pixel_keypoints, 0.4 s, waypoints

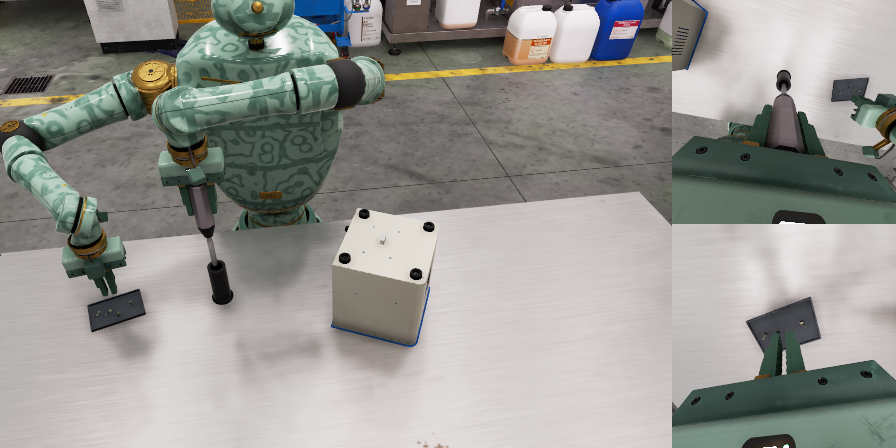R -490 139 1119, 0 75 66, 95 -21 23, 7. L -260 -33 1009, 0 75 67, -99 9 -10, 33. Base. Camera 1667, 0 -75 -66

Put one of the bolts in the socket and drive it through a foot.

R264557511273614511289613507 L370343443370429448393427446 B500500500
